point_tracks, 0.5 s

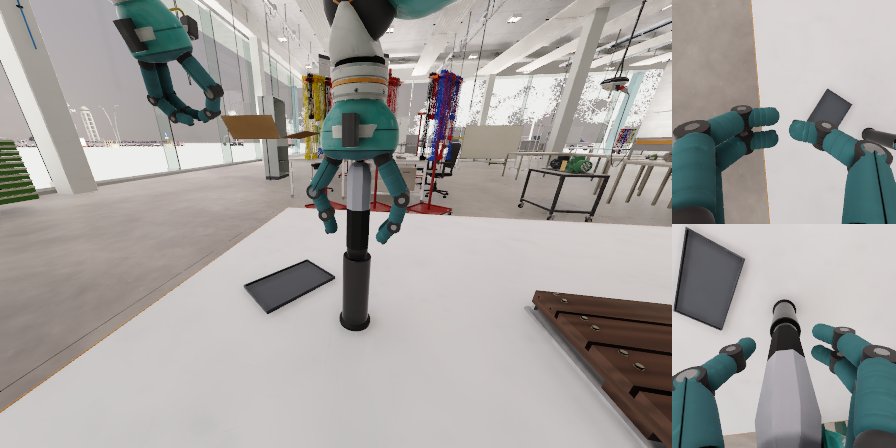R 28 2 300, 2 93 36, 95 9 -29, 54, tips 0 -36 145, 12 35 146, -12 35 146. L -228 -172 380, 13 71 69, 95 10 -29, 8, tips 0 13 129, 12 -12 131, -12 -12 131. Base. Head 18 20. Camera 259, 0 -94 -34
0: (357.7, 127.2, 0.256)
1: (329.8, 222.1, 0.310)
2: (384.2, 227.5, 0.289)
3: (0.000, -0.036, 0.145)
4: (0.012, 0.035, 0.146)
5: (-0.012, 0.035, 0.146)
10: (151.4, 28.5, 0.297)
11: (207.1, 121.0, 0.376)
12: (194.1, 121.5, 0.384)
13: (0.000, 0.013, 0.129)
14: (0.012, -0.012, 0.131)
15: (-0.012, -0.012, 0.131)
base: (0.000, 0.000, 0.000)
head: (0.312, 0.348)

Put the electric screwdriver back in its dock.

0: (358.9, 89.4, 0.244)
1: (320.7, 194.6, 0.302)
2: (397.2, 199.3, 0.273)
3: (0.000, -0.049, 0.145)
4: (0.012, 0.048, 0.147)
5: (-0.012, 0.048, 0.146)
10: (151.5, 28.6, 0.297)
11: (207.1, 121.1, 0.376)
12: (194.1, 121.6, 0.384)
